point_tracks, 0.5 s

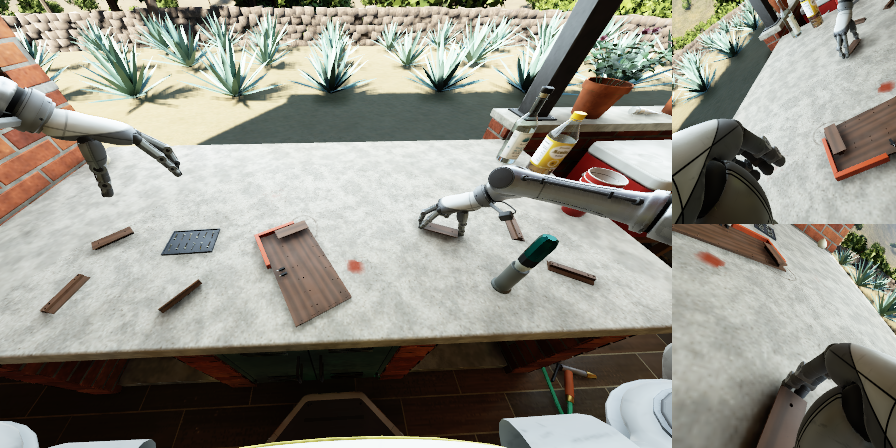R 344 17 733, -1 69 72, -93 -28 25, 104, tips 9 -10 133, 26 112 135, 6 113 135, -11 44 71. L -399 -90 463, 0 69 72, -74 49 -47, 104, tips 9 10 133, 25 -112 135, 6 -113 135, -11 -113 132. Base. Camera 555, 0 -69 -72
0: (454.8, 200.1, 0.646)
1: (460.3, 233.6, 0.718)
2: (420.9, 222.8, 0.749)
3: (0.009, -0.010, 0.133)
4: (0.026, 0.112, 0.135)
5: (0.006, 0.113, 0.135)
6: (-0.011, 0.044, 0.071)
10: (97.7, 120.1, 0.376)
11: (105.5, 192.1, 0.434)
12: (174.1, 168.4, 0.492)
13: (0.009, 0.010, 0.133)
14: (0.025, -0.112, 0.135)
15: (0.006, -0.113, 0.135)
16: (-0.011, -0.113, 0.132)
base: (0.000, 0.000, 0.000)

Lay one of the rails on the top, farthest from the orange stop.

0: (454.9, 200.0, 0.646)
1: (457.5, 232.8, 0.720)
2: (423.6, 223.4, 0.747)
3: (0.009, 0.003, 0.136)
4: (0.025, 0.108, 0.136)
5: (0.007, 0.106, 0.136)
6: (-0.011, 0.044, 0.069)
14: (0.025, -0.112, 0.134)
